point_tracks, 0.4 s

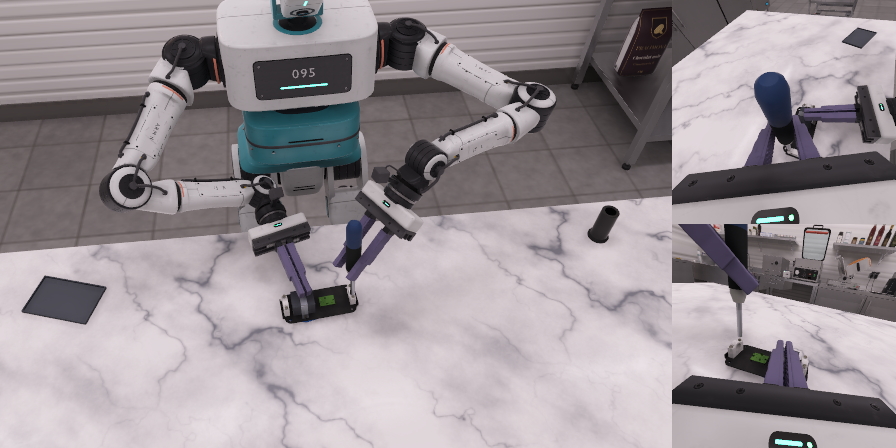R -68 138 1211, 40 82 -42, -91 31 -27, 4. L 21 86 1133, -57 79 22, -62 -59 51, 30. Base. Camera 1821, 0 -66 -76
0: (281.9, 241.3, 1.261)
1: (307.9, 286.9, 1.214)
2: (297.4, 290.7, 1.208)
10: (381.6, 218.3, 1.107)
11: (337.8, 259.0, 1.146)
12: (354.0, 275.1, 1.121)
base: (0.000, 0.000, 0.000)

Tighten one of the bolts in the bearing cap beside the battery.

0: (281.7, 241.8, 1.263)
1: (308.3, 287.3, 1.218)
2: (296.5, 291.7, 1.211)
10: (357.1, 209.9, 1.074)
11: (317.7, 257.0, 1.106)
12: (324.1, 263.6, 1.096)
